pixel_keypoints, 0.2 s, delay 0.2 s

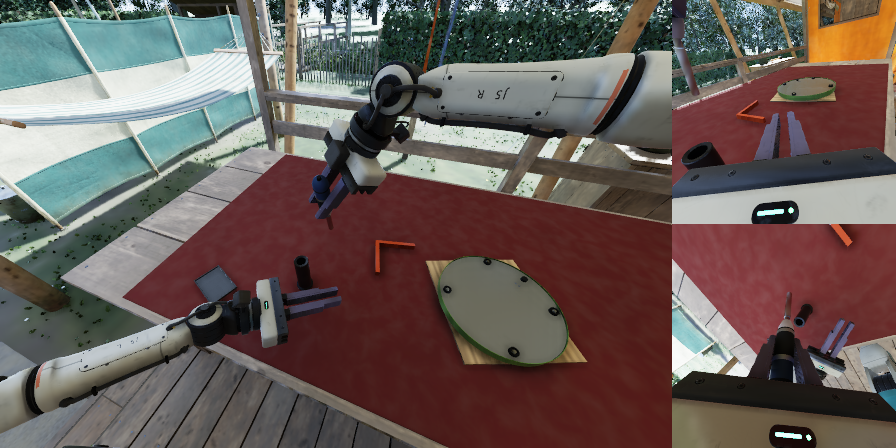R -36 -39 481, -46 54 70, 37 84 -40, 31. L -5 170 523, 92 -8 37, 33 65 -68, 15. Base. Camera 593, 0 -72 -69

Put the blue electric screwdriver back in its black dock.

R481415512453472480451481493 L445623500499617500495597500 B500500500
